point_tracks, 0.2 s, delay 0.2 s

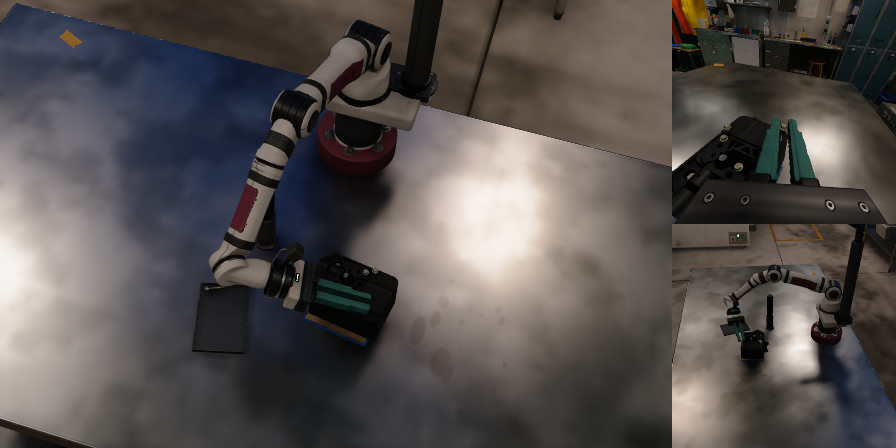R 47 138 1698, 94 27 21, -9 78 -62, 11. Camera 1568, 5 -60 -80
0: (297.0, 283.9, 1.673)
1: (362.4, 294.5, 1.707)
2: (361.1, 309.1, 1.688)

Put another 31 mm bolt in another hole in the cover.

0: (297.7, 284.8, 1.675)
1: (362.8, 297.8, 1.706)
2: (361.9, 307.3, 1.693)
